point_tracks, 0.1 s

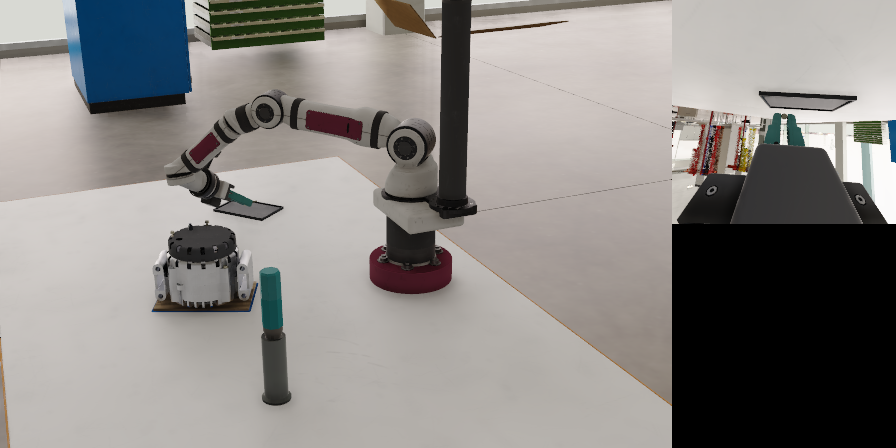R -221 -55 2233, 51 23 83, -81 -20 55, 8. Camera 1561, -2 -93 -36
0: (213.0, 187.1, 2.134)
1: (248.0, 201.4, 2.225)
2: (239.3, 199.2, 2.241)

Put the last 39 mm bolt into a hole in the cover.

0: (206.4, 178.2, 2.100)
1: (241.2, 198.0, 2.188)
2: (235.3, 196.3, 2.201)
